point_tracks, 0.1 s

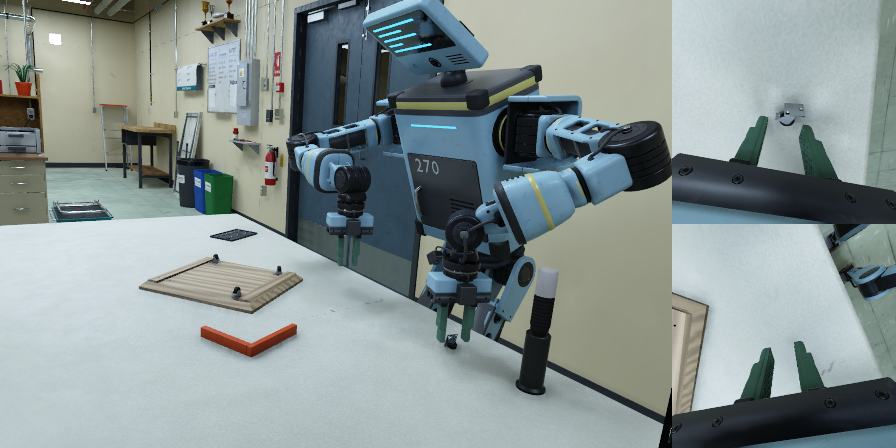R 29 94 1246, -5 98 21, 97 0 23, 26. L 228 214 947, -5 98 20, 98 1 18, 39. Base. Camera 419, 6 -98 -20
0: (349.2, 213.6, 1.220)
1: (337.6, 259.8, 1.240)
2: (355.1, 259.6, 1.251)
10: (458.8, 274.5, 0.922)
11: (466.7, 333.2, 0.952)
12: (437.9, 334.0, 0.942)
base: (0.000, 0.000, 0.000)

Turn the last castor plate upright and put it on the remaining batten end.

0: (349.3, 213.6, 1.220)
1: (337.6, 259.8, 1.240)
2: (355.1, 259.6, 1.251)
10: (458.4, 279.1, 0.924)
11: (466.2, 337.7, 0.954)
12: (437.4, 338.4, 0.944)
